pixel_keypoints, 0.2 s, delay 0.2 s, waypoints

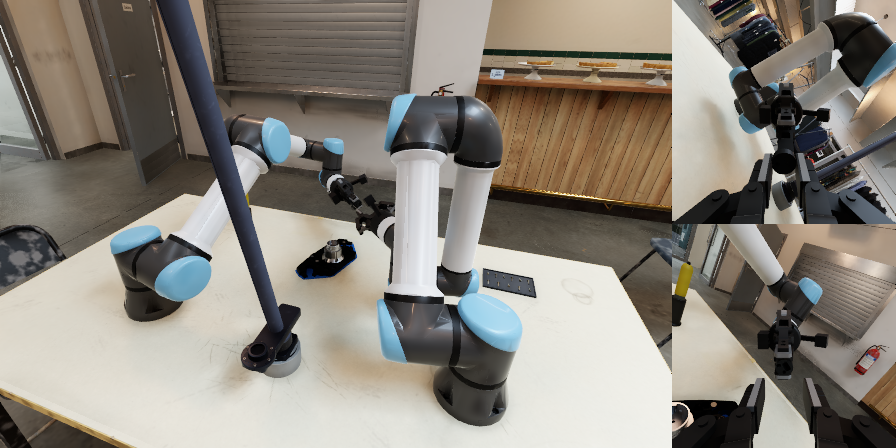R 94 -42 1090, -34 -38 86, 82 -57 7, 35. L 63 -76 1172, 33 39 -86, -46 -73 -51, 21. Camera 682, 1 -88 -48

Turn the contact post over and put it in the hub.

R555493488529483490544469493 L503445509514459516517466507
